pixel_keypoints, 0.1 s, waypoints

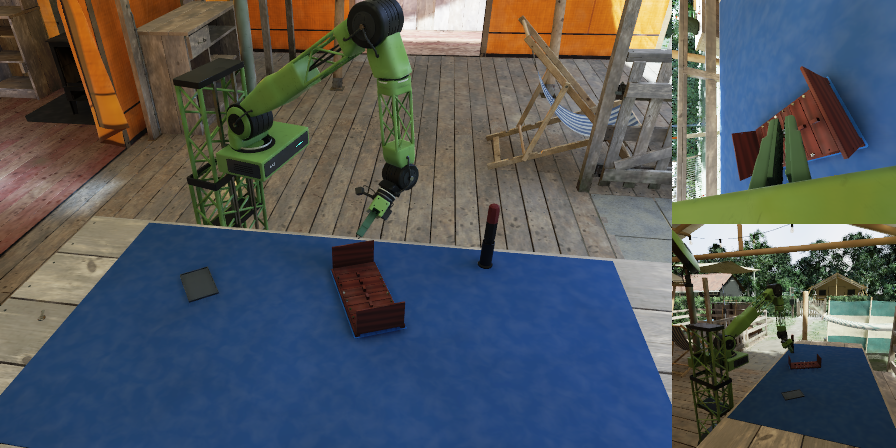R 69 41 1639, -56 83 -5, -2 4 100, 6. Base. Camera 1097, -3 -83 -56

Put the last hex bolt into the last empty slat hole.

R545475494523522505525523498 B500500500
